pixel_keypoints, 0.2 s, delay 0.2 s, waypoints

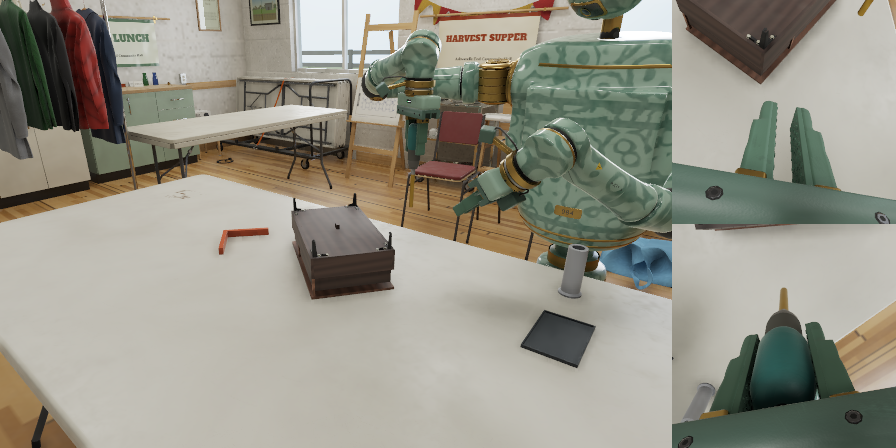R 184 -177 1045, 0 93 36, -37 -34 86, 34. L 245 -31 860, -47 42 78, 77 -24 59, 13. Base. Camera 515, -1 -93 -36

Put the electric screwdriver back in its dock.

R625306458622390474617387446 L674428501631473500621478500 B500501500
